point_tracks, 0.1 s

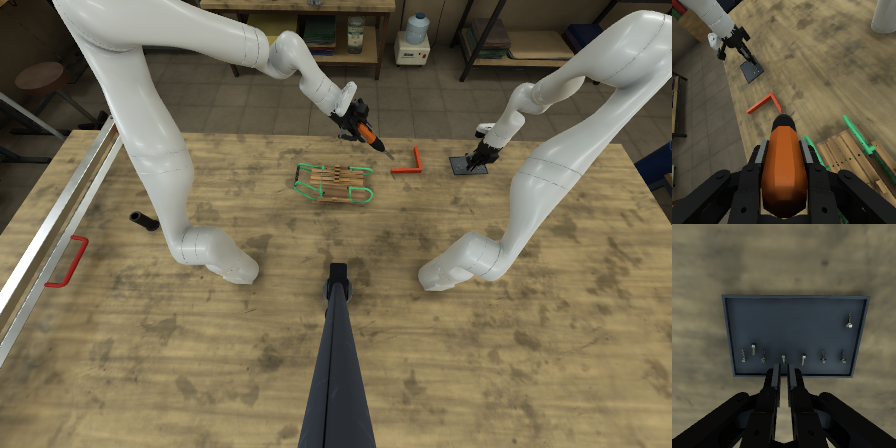R 575 -243 943, 0 41 91, 100 -5 2, 8. L 91 -303 736, 68 30 67, -42 91 2, 33. Camera 803, 0 -41 -91
0: (489.6, 144.5, 0.833)
1: (468.3, 165.4, 0.942)
2: (474.8, 165.1, 0.943)
10: (338.2, 107.2, 0.656)
11: (359.4, 138.3, 0.736)
12: (366.2, 123.5, 0.736)

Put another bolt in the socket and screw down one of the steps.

0: (488.2, 146.1, 0.840)
1: (467.2, 166.6, 0.949)
2: (473.9, 166.3, 0.950)
10: (338.1, 107.0, 0.655)
11: (360.0, 136.6, 0.735)
12: (365.6, 124.6, 0.735)
